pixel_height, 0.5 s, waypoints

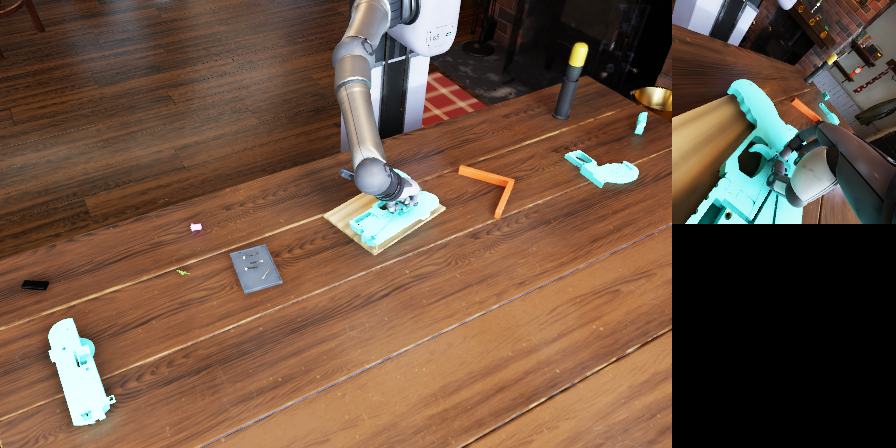R 149 858 1010, 4 99 14, 77 -13 63, 0, tips 15 31 90, 16 47 91, 5 37 54, -9 36 48. Base. Camera 884, 1 67 74, 100 -1 0

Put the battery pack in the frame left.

R399207026500500500507t499495500i499506500m500500506r500498506 B500500500
